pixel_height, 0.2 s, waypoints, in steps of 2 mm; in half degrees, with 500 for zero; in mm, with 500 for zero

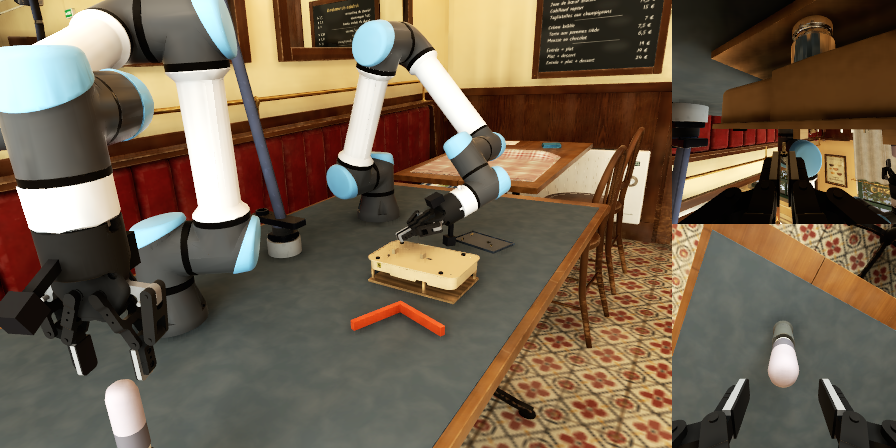R -246 263 402, 0 100 1, -98 -1 19, 61. L 154 397 1084, -89 37 -27, 29 0 -96, 6. Camera 1257, -2 32 95, 100 6 0

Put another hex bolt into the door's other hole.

R112356497500500500501 L406234428499500501494
